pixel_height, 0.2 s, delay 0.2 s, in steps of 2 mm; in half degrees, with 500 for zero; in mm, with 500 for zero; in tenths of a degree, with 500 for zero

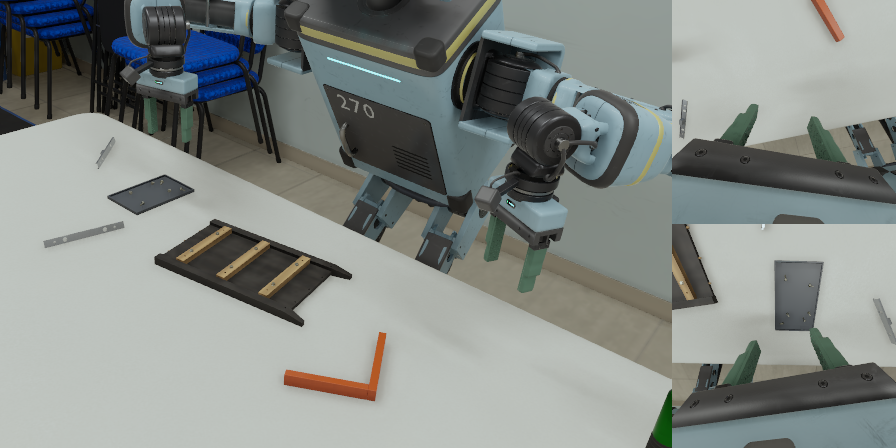R -287 558 1291, 1 100 0, -91 1 41, 70. L 286 526 822, -1 100 0, -42 -1 91, 70. Base. Camera 1461, 4 50 87, 100 -8 0

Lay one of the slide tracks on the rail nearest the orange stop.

R168130452500500500500 L568309452500505499500 B500500500
